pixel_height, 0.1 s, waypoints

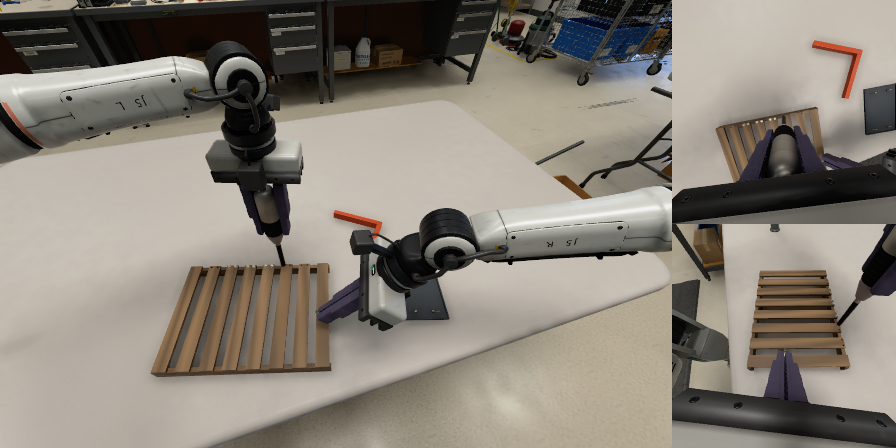R -17 471 207, -59 80 -2, 9 9 99, 2. L -116 379 336, 0 100 -2, 100 0 -2, 36. Base. Head 1 48. Camera 543, 0 74 67, 100 0 0

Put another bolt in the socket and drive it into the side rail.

R322318063508488503499 L273226160500501499490 B500500500 E501500
